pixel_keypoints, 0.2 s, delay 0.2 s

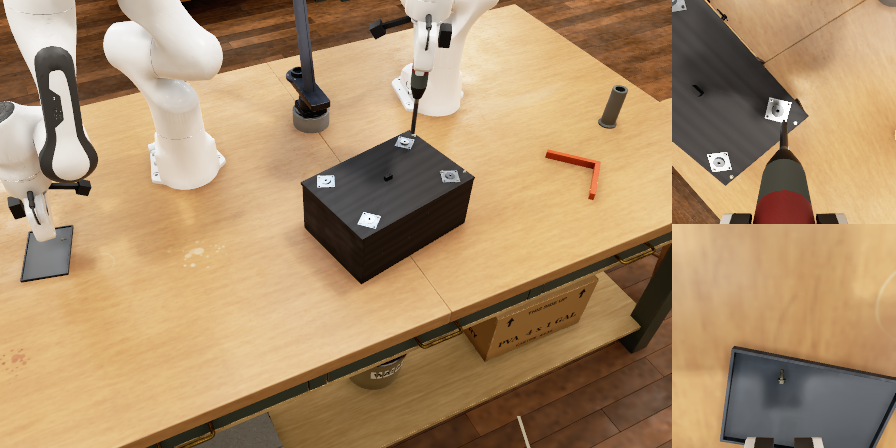R -619 -3 1313, 1 71 71, 43 64 -64, 11. L 173 -333 1256, -3 70 71, 9 -71 70, 36. Camera 998, 0 -70 -71

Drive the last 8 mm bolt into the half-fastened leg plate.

R194438503213493503215506503 L591174499582254490582262509
